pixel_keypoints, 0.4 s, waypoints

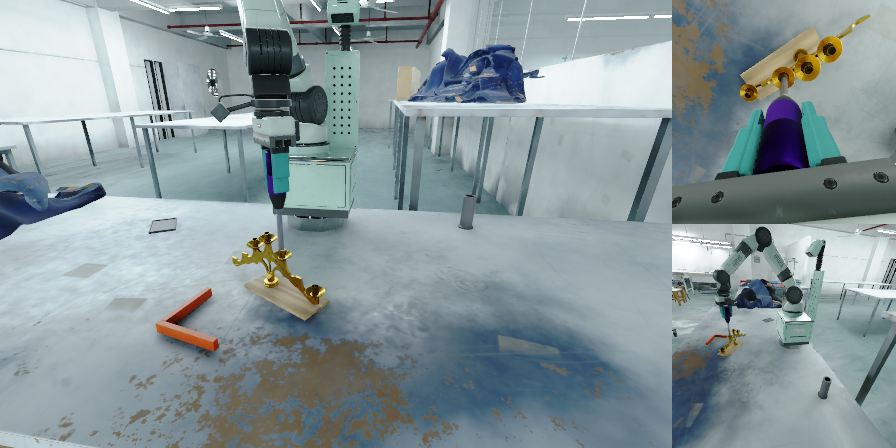R -113 -78 620, 0 93 36, -50 -31 81, 36. Camera 401, 0 -93 -36

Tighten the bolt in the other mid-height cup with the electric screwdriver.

R437342500445444507436436494
